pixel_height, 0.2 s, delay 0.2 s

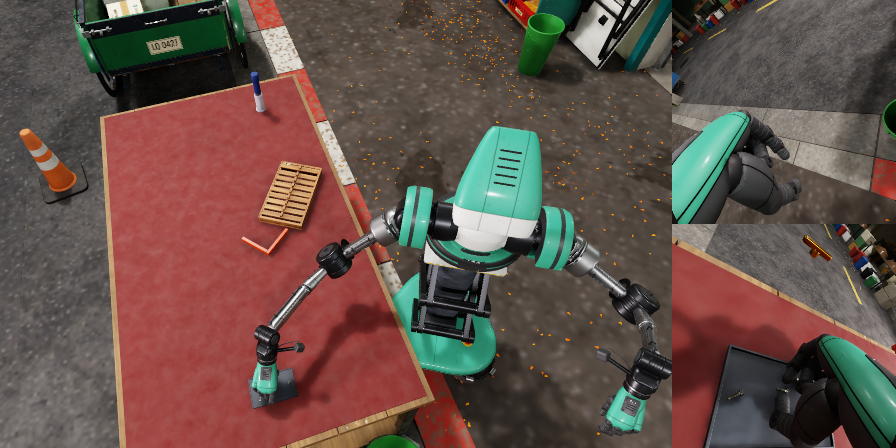R -231 1576 423, -1 100 -3, -8 -3 -100, 4, tips 17 33 107, 18 61 108, 6 43 74, -10 40 66, -22 39 60. L 667 1318 274, -1 100 0, 46 0 89, 14, tips 15 -26 124, 15 -67 126, 6 -43 75, -10 -40 66, -21 -39 59. Base. Camera 1579, -1 83 56, 100 2 0

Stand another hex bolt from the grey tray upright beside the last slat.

R273390000500500500499t500500500i500500500m500500500r500501500l500500500 L601419262t500500500i500500499m500500500r500500500l500500500
